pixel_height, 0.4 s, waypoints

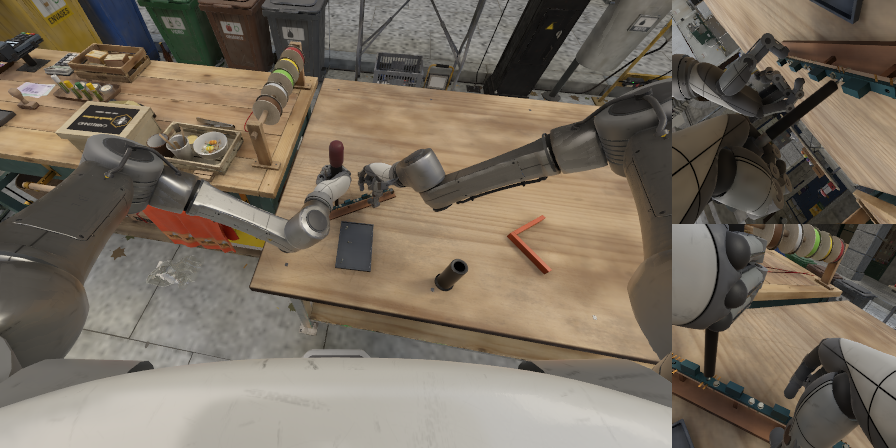R 88 645 497, -24 97 -10, -39 0 92, 21, tips 15 25 122, 17 76 123, 7 47 80, -11 44 71. L -32 540 521, -35 8 93, -93 -13 -34, 0, tips 23 -68 112, 22 -45 68, 6 -44 69, -10 -41 63. Base. Head 0 58. Camera 682, 0 85 53, 100 0 0

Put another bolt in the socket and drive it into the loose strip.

Rt500501500i500499500m500500500r500499500 L323164144500500500500t501498498i500501499m499493495r499499498 B500500500
